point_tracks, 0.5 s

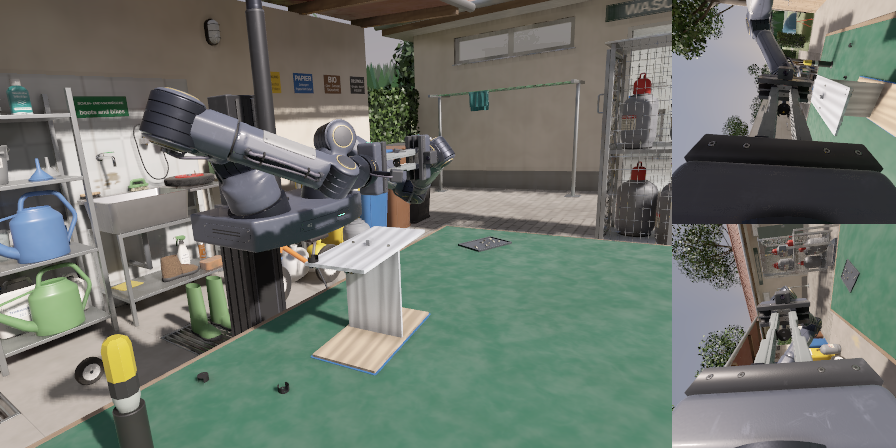R 138 -143 1025, 61 -23 76, 7 97 23, 22. L 152 -149 1044, -60 23 -76, 8 97 23, 19. Base. Camera 436, -7 -97 -23
0: (365.7, 169.0, 0.934)
1: (393.5, 153.1, 1.020)
2: (394.2, 171.1, 1.030)
10: (421.2, 155.6, 1.136)
11: (398.8, 169.1, 1.049)
12: (398.1, 152.8, 1.040)
base: (0.000, 0.000, 0.000)

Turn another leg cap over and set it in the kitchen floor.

0: (363.1, 169.9, 0.926)
1: (391.2, 151.9, 1.012)
2: (392.1, 174.2, 1.024)
10: (422.4, 155.2, 1.142)
11: (400.1, 164.8, 1.052)
12: (399.7, 156.4, 1.048)
